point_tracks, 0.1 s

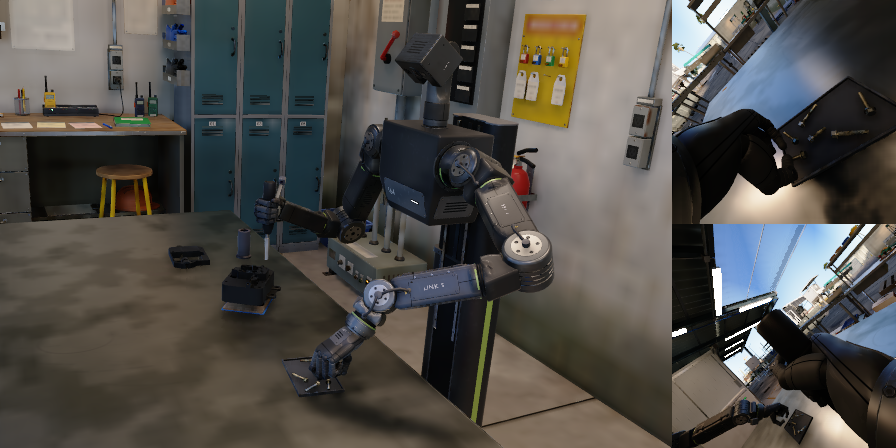R -139 -37 1647, 65 18 -74, -74 -4 -67, 0, tips 31 54 86, 16 29 61, 5 27 61, -7 23 58, -18 23 58. L -13 315 1325, -6 95 29, 91 -6 41, 2, tips 15 -29 90, 16 -50 92, 5 -37 62, -8 -33 55, -18 -33 50. Base. Camera 699, 6 -96 -28
0: (253.3, 200.9, 1.735)
1: (283.0, 208.6, 1.653)
2: (276.7, 208.2, 1.640)
3: (0.031, 0.054, 0.086)
4: (0.016, 0.029, 0.061)
5: (0.005, 0.027, 0.061)
6: (-0.007, 0.023, 0.058)
7: (-0.018, 0.023, 0.058)
10: (332.2, 324.6, 1.290)
11: (333.5, 377.4, 1.329)
12: (323.4, 379.2, 1.320)
13: (0.015, -0.029, 0.090)
14: (0.016, -0.050, 0.092)
15: (0.005, -0.037, 0.062)
16: (-0.008, -0.033, 0.055)
17: (-0.018, -0.033, 0.050)
base: (0.000, 0.000, 0.000)

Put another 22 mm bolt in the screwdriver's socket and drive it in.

0: (253.3, 200.6, 1.735)
1: (283.1, 208.5, 1.653)
2: (276.7, 208.0, 1.640)
3: (0.028, 0.063, 0.080)
4: (0.017, 0.038, 0.042)
5: (0.004, 0.039, 0.046)
6: (-0.009, 0.036, 0.042)
7: (-0.019, 0.034, 0.038)
10: (332.2, 328.1, 1.292)
11: (333.6, 380.9, 1.331)
12: (323.4, 382.7, 1.322)
14: (0.015, -0.050, 0.092)
16: (-0.008, -0.034, 0.055)
17: (-0.017, -0.033, 0.049)
